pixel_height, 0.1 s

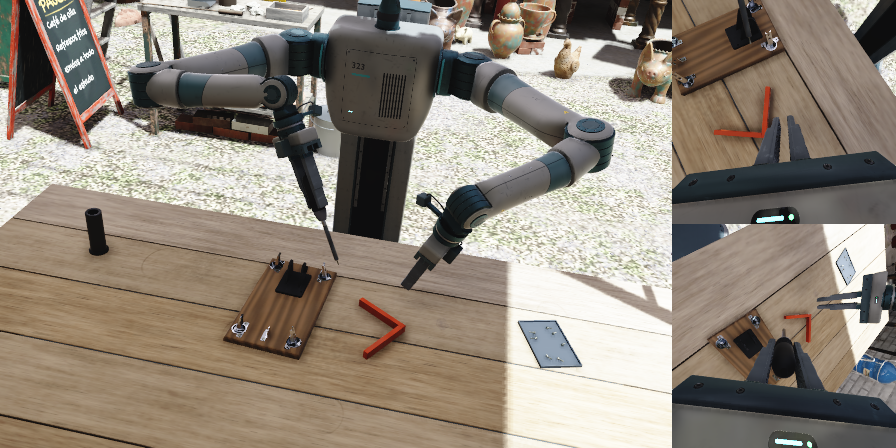R 14 749 1239, 39 86 -34, 49 -50 -71, 33. L 236 878 1136, -30 93 23, 53 -4 85, 14. Base. Camera 982, 4 54 84, 100 -8 0

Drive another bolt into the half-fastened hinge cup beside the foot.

R300195241516500519490 L441286095495484487496 B500500500
